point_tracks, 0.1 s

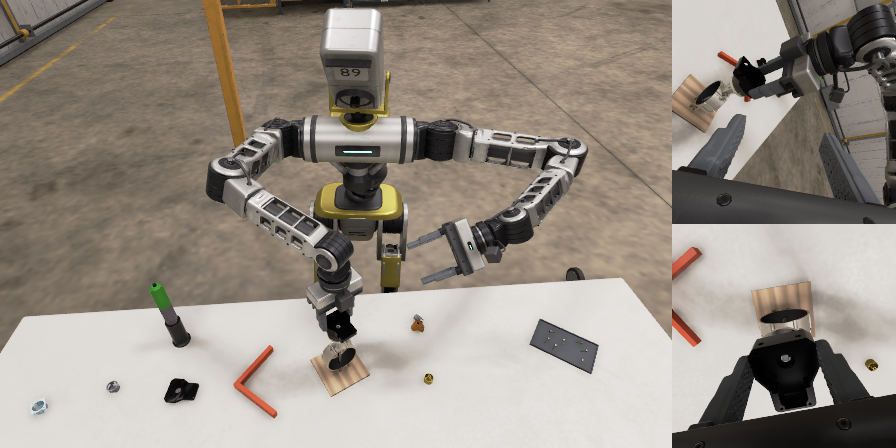R 0 209 890, 2 75 66, 83 -38 41, 58. L 180 82 852, -92 38 14, -39 -92 -5, 70. Base. Camera 944, -3 -76 -65
0: (333.6, 281.2, 0.811)
1: (320.1, 325.0, 0.874)
2: (349.2, 308.4, 0.906)
10: (473.0, 240.8, 0.835)
11: (411.0, 242.1, 0.849)
12: (426.7, 280.7, 0.854)
base: (0.000, 0.000, 0.000)

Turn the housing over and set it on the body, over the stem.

0: (333.2, 282.6, 0.811)
1: (321.6, 325.1, 0.876)
2: (347.0, 310.6, 0.904)
10: (472.9, 240.9, 0.834)
11: (410.9, 242.1, 0.849)
12: (426.7, 280.9, 0.854)
